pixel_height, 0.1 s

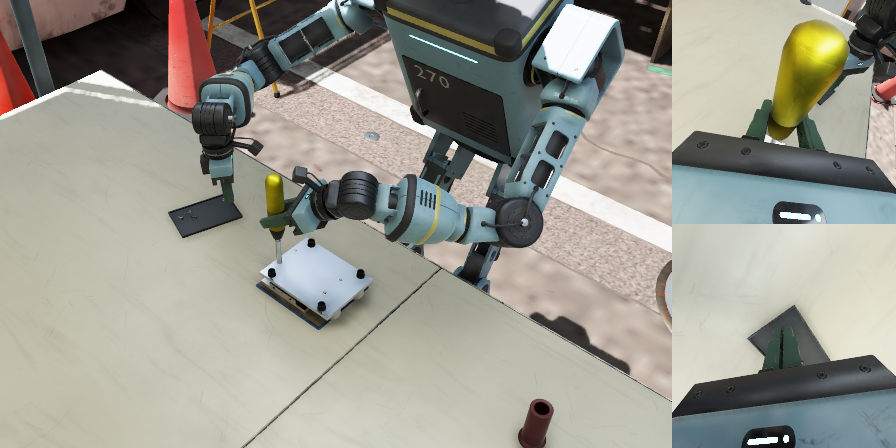R -243 1088 1308, 8 100 -4, 12 -5 -99, 2. L -124 967 1102, -80 51 31, 36 0 93, 35. Base. Camera 1136, 0 67 74, 100 0 0

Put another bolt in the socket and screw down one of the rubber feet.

R231196056497541484498 L271217164500500499491
